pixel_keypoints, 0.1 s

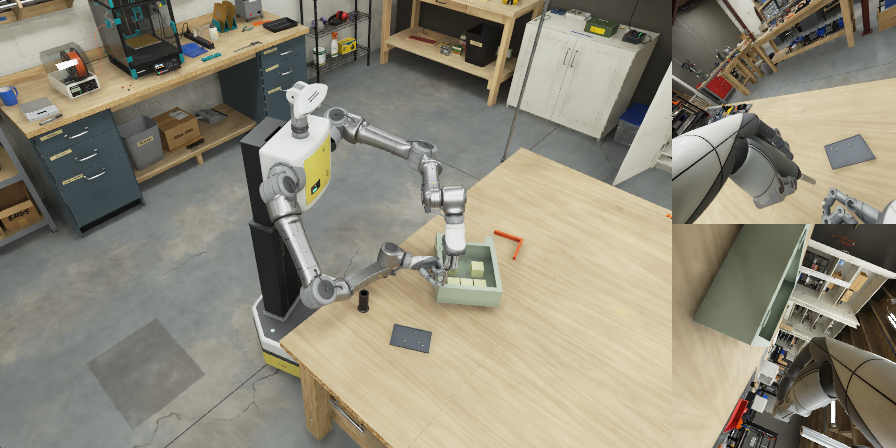R 404 225 1783, 57 72 -41, 82 -43 38, 0, tips 19 45 122, 20 56 123, 7 48 69, -11 46 61. L 389 130 1651, 6 68 73, -3 -73 68, 21, tips 15 -31 133, 27 -68 134, 7 -69 134, -11 -46 61. Base. Camera 1554, -1 -74 -68

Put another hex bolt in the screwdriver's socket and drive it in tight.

R586551499604589499608585499t500504499i501496497m500500500r500500500 L612524503608554499609563505t494466486i497515494m499516492r500501500 B500500500
